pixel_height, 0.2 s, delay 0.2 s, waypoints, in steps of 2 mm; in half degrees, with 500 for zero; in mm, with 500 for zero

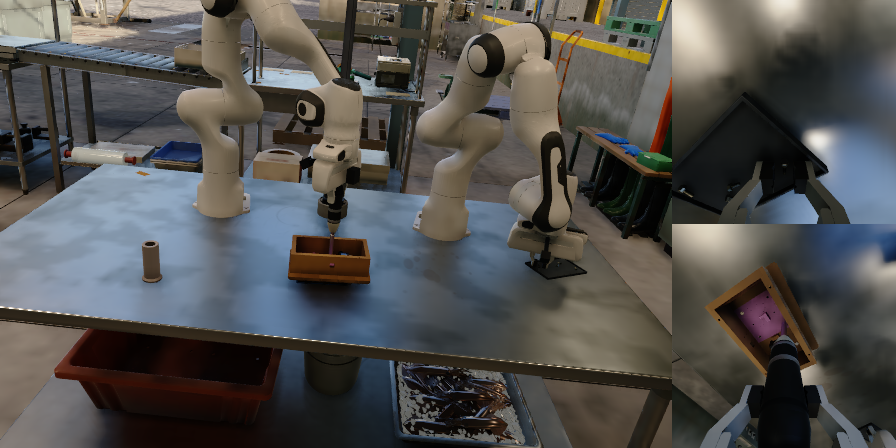R 43 489 1286, 0 100 -1, 47 0 89, 34. L 652 683 1383, 2 100 3, -94 1 34, 16. Camera 1460, 3 40 91, 100 -9 0

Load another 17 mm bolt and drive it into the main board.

R335193488500502499491 L539262389500501500500
